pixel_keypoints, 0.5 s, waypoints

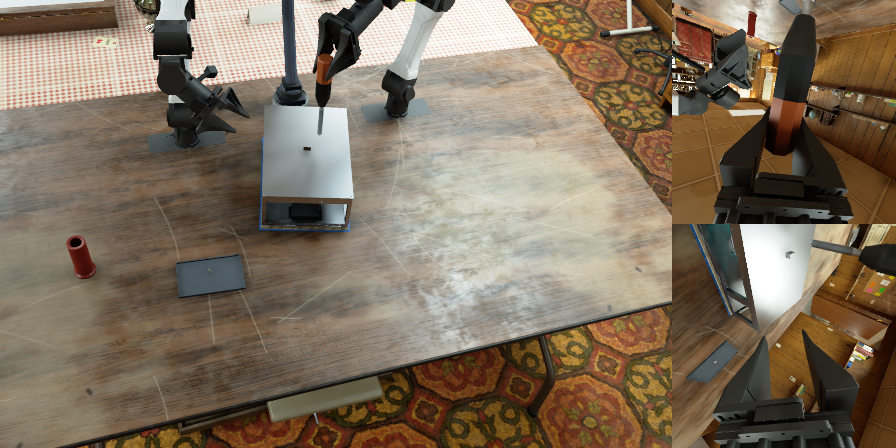R -220 -232 1547, 73 61 31, 68 -64 -36, 46. L -30 -336 1512, -62 74 -26, 77 52 -36, 34. Camera 2071, 9 -62 -78

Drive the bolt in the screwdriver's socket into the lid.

R351310489385370502400353493 L519219500493280501479267499
